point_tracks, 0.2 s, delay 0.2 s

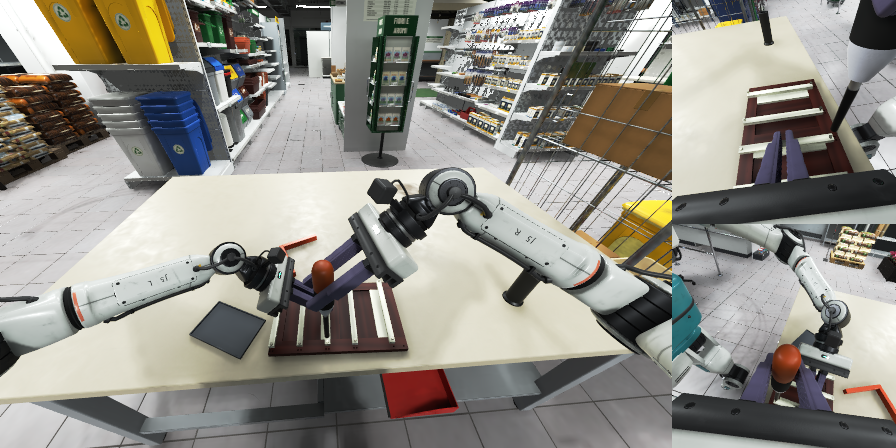R -37 115 382, -74 63 26, -24 -60 77, 36. L -24 201 556, 74 51 43, 4 61 -79, 8. Base. Head -4 38. Camera 538, 0 -79 -61
0: (367.8, 248.6, 0.351)
1: (315.9, 305.2, 0.361)
2: (310.5, 278.0, 0.403)
10: (284.6, 285.2, 0.505)
11: (325.5, 309.4, 0.545)
12: (325.4, 299.2, 0.567)
base: (0.000, 0.000, 0.000)
head: (-0.071, 0.662)

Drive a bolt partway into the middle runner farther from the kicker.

0: (372.0, 248.0, 0.351)
1: (319.4, 301.9, 0.364)
2: (314.6, 279.6, 0.399)
10: (284.4, 283.9, 0.502)
11: (325.4, 308.5, 0.542)
12: (325.4, 298.0, 0.565)
